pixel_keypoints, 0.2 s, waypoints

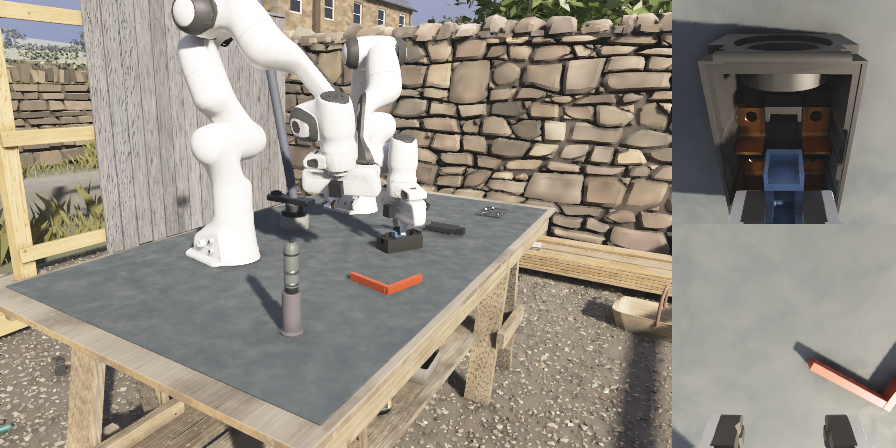R 17 -51 1313, 7 87 49, 95 9 -30, 40. L 194 16 1565, -2 96 28, 49 25 -84, 16. Camera 490, 2 -96 -27

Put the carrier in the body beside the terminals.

R502405500 L564452501564510503559506498
